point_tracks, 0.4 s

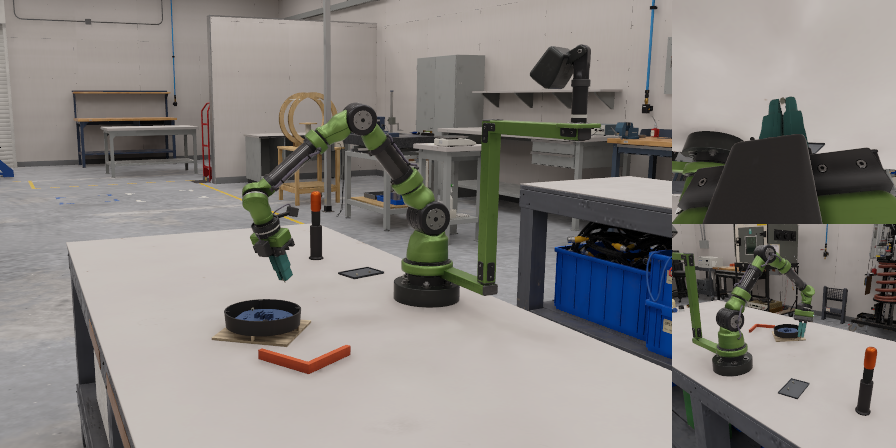R -129 125 1794, 29 86 42, -79 -3 61, 6. Camera 513, 0 -98 -17
0: (267.8, 231.7, 1.743)
1: (287.6, 273.1, 1.786)
2: (279.7, 272.4, 1.801)

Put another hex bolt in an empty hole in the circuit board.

0: (257.0, 234.3, 1.664)
1: (269.4, 282.3, 1.693)
2: (262.8, 281.6, 1.704)
